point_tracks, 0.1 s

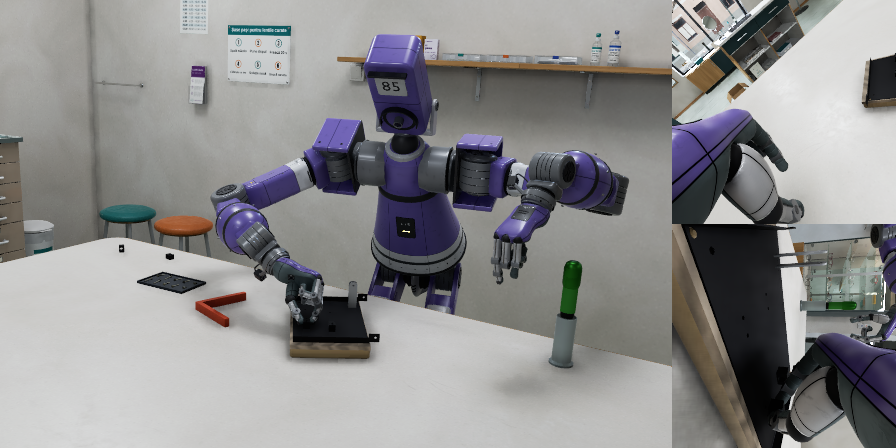R -61 197 1395, 7 78 -62, 100 -4 6, 2, tips 16 35 124, 17 57 125, 7 45 62, -10 43 56. L 327 96 1276, -4 97 23, 70 -13 70, 21, tips 15 -21 125, 16 -72 126, 6 -43 74, -10 -40 66. Base. Camera 1324, 4 -97 -23
0: (303.6, 270.0, 1.469)
1: (300.6, 317.6, 1.394)
2: (311.0, 317.2, 1.396)
3: (0.016, 0.035, 0.124)
4: (0.017, 0.057, 0.125)
5: (0.007, 0.045, 0.062)
6: (-0.010, 0.043, 0.056)
10: (512.5, 211.8, 1.249)
11: (511.8, 271.2, 1.291)
12: (500.5, 275.2, 1.262)
13: (0.015, -0.021, 0.125)
14: (0.016, -0.072, 0.126)
15: (0.006, -0.043, 0.074)
16: (-0.010, -0.040, 0.066)
base: (0.000, 0.000, 0.000)

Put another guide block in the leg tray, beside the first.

0: (303.0, 271.0, 1.469)
1: (300.4, 318.6, 1.394)
2: (310.0, 318.2, 1.395)
3: (0.018, 0.051, 0.119)
4: (0.019, 0.042, 0.119)
6: (-0.010, 0.044, 0.056)
10: (512.5, 211.9, 1.249)
11: (511.8, 271.3, 1.291)
12: (500.4, 275.3, 1.261)
16: (-0.010, -0.041, 0.065)
